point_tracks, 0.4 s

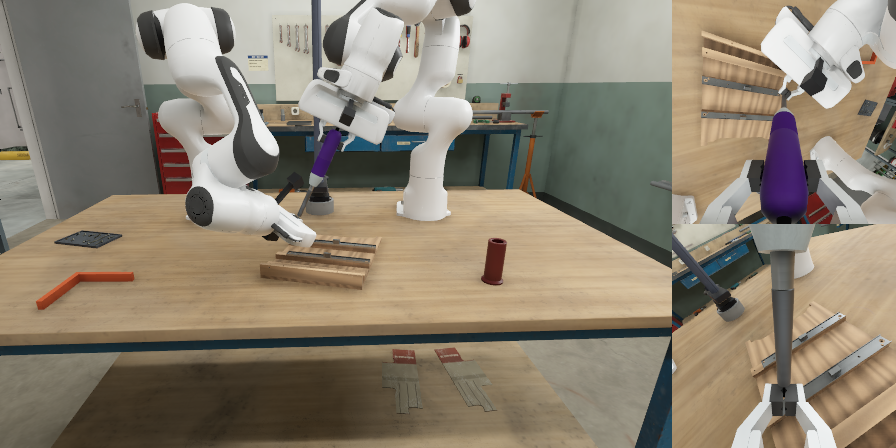R -99 -10 935, 51 8 86, 72 51 -48, 2. L -8 -187 885, -41 86 28, -91 -38 -17, 34. Camera 1186, 0 -94 -33
0: (259.4, 214.0, 0.832)
1: (290.5, 216.7, 0.940)
2: (296.6, 221.3, 0.930)
10: (354.0, 88.8, 0.851)
11: (320.4, 135.1, 0.881)
12: (342.1, 144.9, 0.890)

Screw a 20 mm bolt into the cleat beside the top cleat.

0: (259.4, 214.1, 0.832)
1: (288.4, 215.1, 0.944)
2: (298.7, 222.9, 0.926)
10: (353.9, 89.1, 0.851)
11: (327.0, 138.3, 0.884)
12: (335.1, 142.0, 0.887)
